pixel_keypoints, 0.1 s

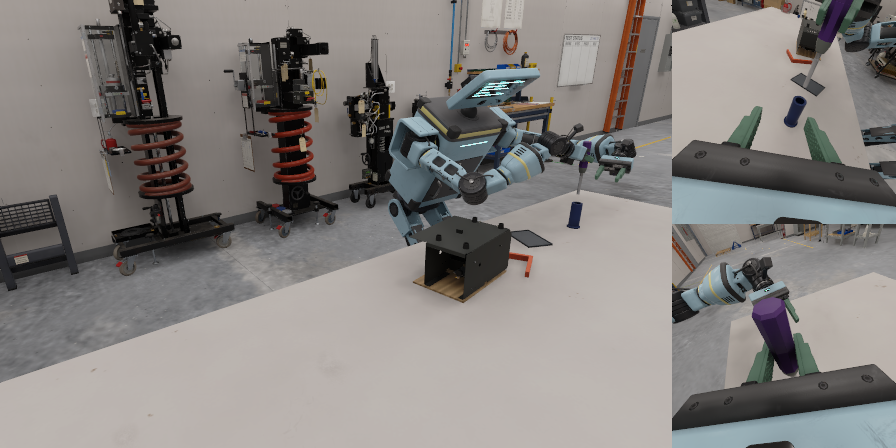R 947 -247 1564, 87 20 46, 39 31 -87, 27. L 1087 -187 1656, -66 61 -44, -68 -23 70, 60. Base. Camera 624, -4 -94 -35

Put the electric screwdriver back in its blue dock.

R728389502744402495750403510 L779405500 B500500500
